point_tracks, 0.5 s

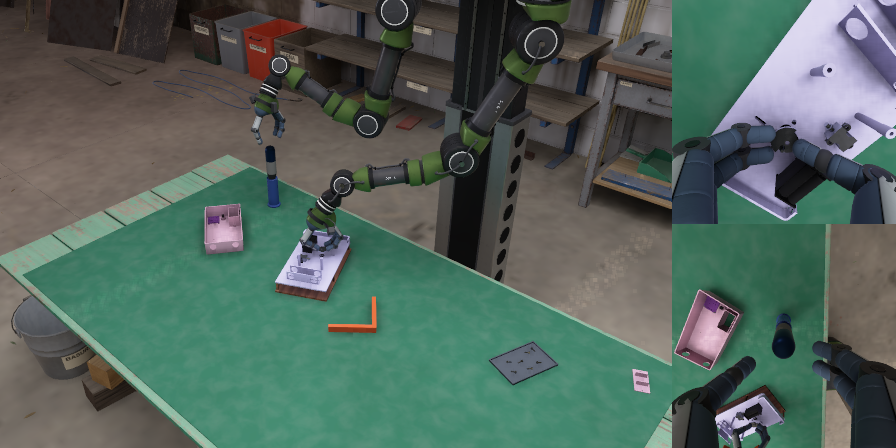R -229 -298 2207, 1 83 55, 67 -41 61, 61, tips 0 -40 145, 12 39 146, -12 38 147. L -42 80 2012, 2 84 55, -95 19 -26, 16, tips 0 17 128, 12 -17 130, -12 -17 130. Base. Camera 1231, -1 -84 -55
0: (265.2, 102.4, 2.141)
1: (258.9, 139.5, 2.182)
2: (276.5, 131.5, 2.232)
3: (0.000, -0.040, 0.145)
4: (0.012, 0.039, 0.146)
5: (-0.012, 0.038, 0.147)
10: (320.2, 216.2, 1.947)
11: (315.8, 249.9, 2.008)
12: (326.9, 247.6, 2.017)
13: (0.000, 0.017, 0.128)
14: (0.012, -0.017, 0.130)
15: (-0.012, -0.017, 0.130)
base: (0.000, 0.000, 0.000)

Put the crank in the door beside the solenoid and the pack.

0: (265.2, 102.4, 2.141)
1: (258.8, 139.5, 2.182)
2: (276.5, 131.5, 2.232)
5: (-0.012, 0.039, 0.147)
10: (325.0, 220.7, 1.961)
11: (319.0, 254.3, 2.018)
12: (325.5, 253.4, 2.026)
13: (0.000, 0.010, 0.124)
14: (0.012, -0.012, 0.128)
15: (-0.012, -0.010, 0.126)
